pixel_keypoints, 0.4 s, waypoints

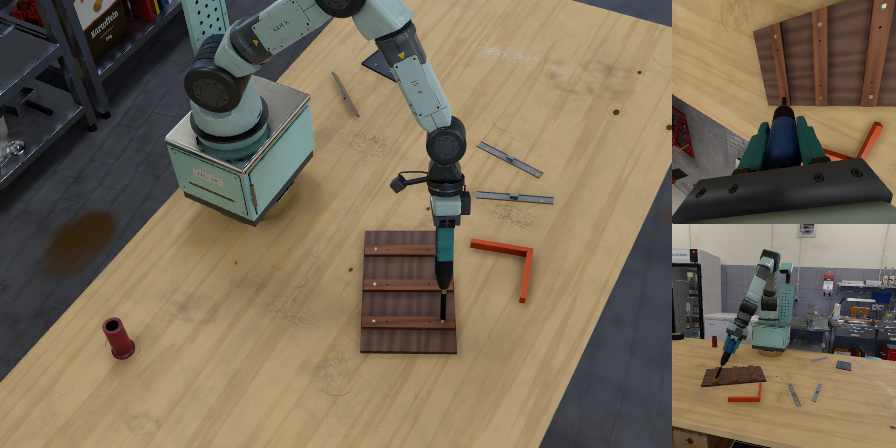R 207 48 1627, 4 89 45, 3 -45 89, 36. Camera 1465, -6 -64 -77

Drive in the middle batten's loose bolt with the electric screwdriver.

R610442478610530495607507487
